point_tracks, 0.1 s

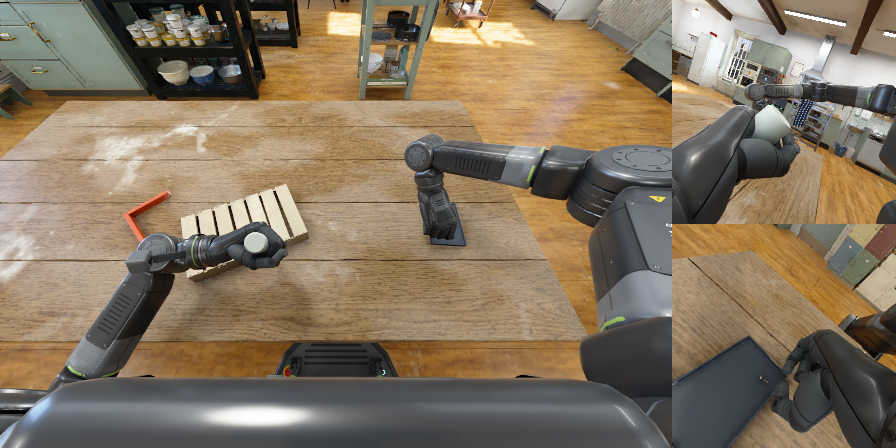R 277 16 619, 16 51 84, 29 79 -53, 2, tips 17 34 106, 18 60 108, 7 43 74, -10 40 66, -21 39 59. L -87 72 401, 84 54 0, -54 84 -2, 0, tips 35 -63 103, 20 -37 69, 6 -35 69, -9 -31 64, -22 -30 62. Base. Head 0 53. Camera 1326, 0 -53 -85
0: (446.7, 203.3, 0.518)
1: (433.1, 225.5, 0.625)
2: (437.4, 232.0, 0.613)
3: (0.017, 0.034, 0.106)
4: (0.018, 0.060, 0.108)
5: (0.007, 0.043, 0.074)
6: (-0.010, 0.040, 0.066)
7: (-0.021, 0.039, 0.059)
10: (229.6, 227.2, 0.400)
11: (283.3, 268.0, 0.400)
12: (289.3, 258.6, 0.401)
13: (0.035, -0.063, 0.103)
14: (0.020, -0.037, 0.069)
15: (0.006, -0.035, 0.069)
16: (-0.009, -0.031, 0.064)
17: (-0.022, -0.030, 0.062)
base: (0.000, 0.000, 0.000)
head: (0.001, 0.931)

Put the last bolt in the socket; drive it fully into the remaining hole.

0: (445.6, 205.3, 0.525)
1: (433.2, 227.4, 0.631)
2: (437.7, 233.9, 0.619)
3: (0.018, 0.034, 0.106)
5: (0.007, 0.043, 0.073)
10: (229.3, 226.8, 0.399)
11: (283.1, 267.9, 0.400)
12: (289.2, 258.4, 0.400)
13: (0.034, -0.065, 0.102)
14: (0.020, -0.046, 0.056)
15: (0.005, -0.047, 0.060)
16: (-0.010, -0.043, 0.054)
17: (-0.022, -0.041, 0.047)
